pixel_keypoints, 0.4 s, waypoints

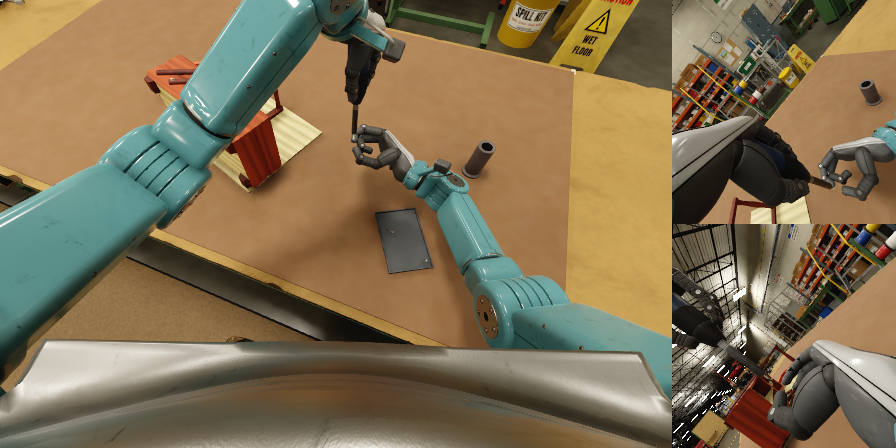R 28 -162 603, -98 1 -18, -9 -88 46, 4, tips 18 33 106, 18 61 107, 6 44 74. L 36 -236 485, -6 40 91, -44 81 -39, 24, tips 20 -18 125, 25 -58 126, 6 -55 126. Base. Camera 1354, 0 -46 -89

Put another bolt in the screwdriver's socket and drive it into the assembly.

R569386501515387503515378498t501500500i500500500m500500500 L532149463515281477523265466t500481496i498508497m499512493
